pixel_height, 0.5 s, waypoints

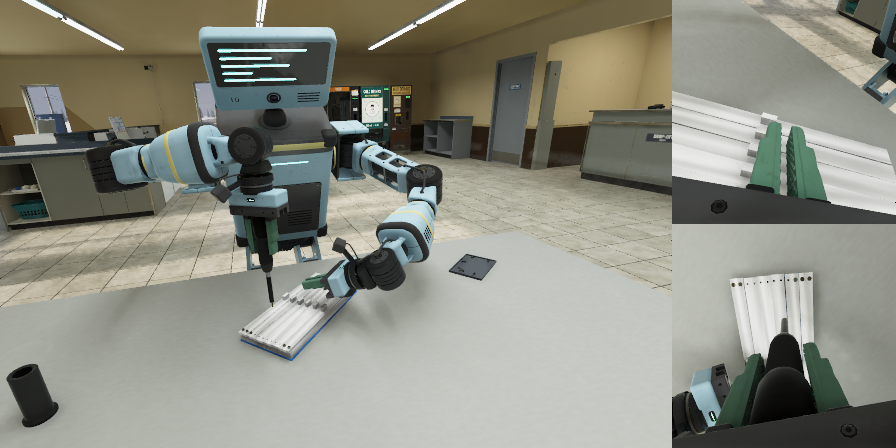R -162 261 633, 1 100 -2, -93 1 36, 34. L -84 398 721, -85 35 39, 42 1 91, 7. Base. Camera 474, -1 32 95, 100 4 0

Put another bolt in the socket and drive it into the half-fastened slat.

R245268180501500501466 L304280063484500465496 B499500500
